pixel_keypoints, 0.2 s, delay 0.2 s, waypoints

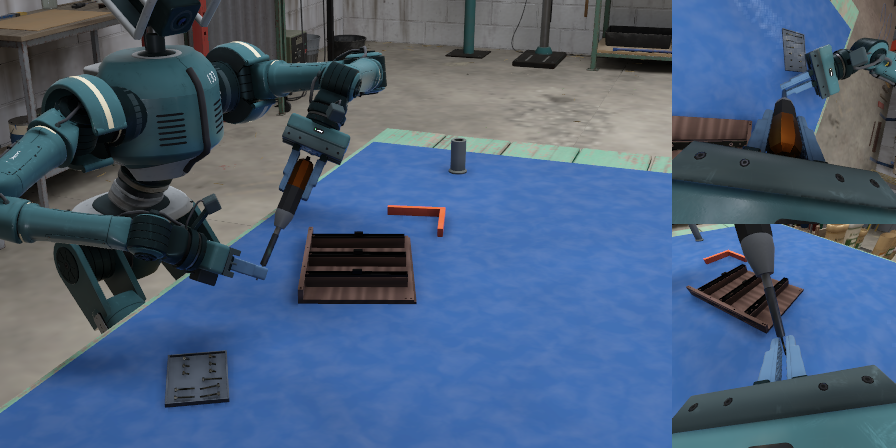R -135 82 1548, 77 30 57, 57 10 -82, 8. L -71 -61 1577, -38 91 -14, -93 -38 2, 32. Base. Camera 747, -1 -93 -37

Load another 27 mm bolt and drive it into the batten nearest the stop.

R358540496413567498422571496 L485353501454442501465449501 B500500500
